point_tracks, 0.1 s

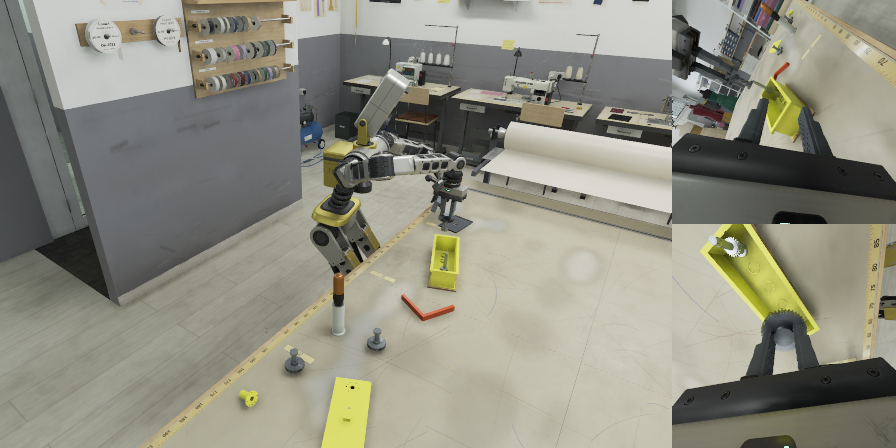R 417 -37 1659, -2 88 48, -79 -30 53, 24. L 433 -79 1906, -40 60 -69, -24 65 72, 40. Base. Camera 982, 1 -88 -48
0: (450.3, 183.7, 1.601)
1: (451.3, 214.8, 1.647)
2: (440.4, 211.4, 1.670)
10: (441.5, 189.4, 1.989)
11: (432.3, 209.4, 1.928)
12: (437.9, 200.0, 1.885)
base: (0.000, 0.000, 0.000)

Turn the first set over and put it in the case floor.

0: (451.5, 188.8, 1.580)
1: (449.0, 219.5, 1.630)
2: (445.0, 217.4, 1.644)
10: (441.4, 189.4, 1.989)
11: (432.2, 209.4, 1.928)
12: (437.8, 200.0, 1.885)
